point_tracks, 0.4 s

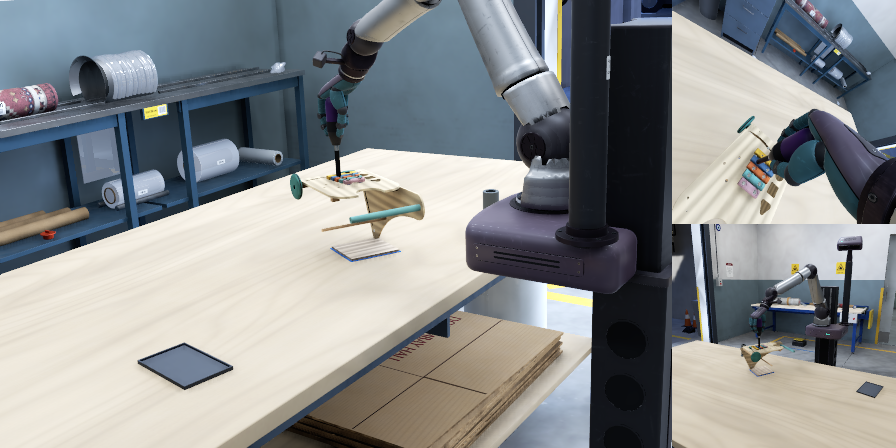R -4 -210 1910, 6 96 28, -57 -20 80, 26, tips 17 25 124, 20 66 126, 4 65 125, -13 59 122, -28 61 109. Base. Camera 622, -6 -96 -28
0: (330.3, 75.4, 1.877)
1: (339.2, 130.5, 1.892)
2: (327.6, 128.2, 1.928)
3: (0.017, 0.025, 0.124)
4: (0.020, 0.066, 0.126)
5: (0.004, 0.065, 0.125)
6: (-0.013, 0.059, 0.122)
7: (-0.028, 0.061, 0.109)
base: (0.000, 0.000, 0.000)

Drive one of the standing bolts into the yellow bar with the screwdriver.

0: (329.8, 73.7, 1.876)
1: (337.4, 128.4, 1.897)
2: (328.9, 127.1, 1.921)
3: (0.019, 0.060, 0.110)
4: (0.020, 0.044, 0.117)
5: (0.005, 0.054, 0.121)
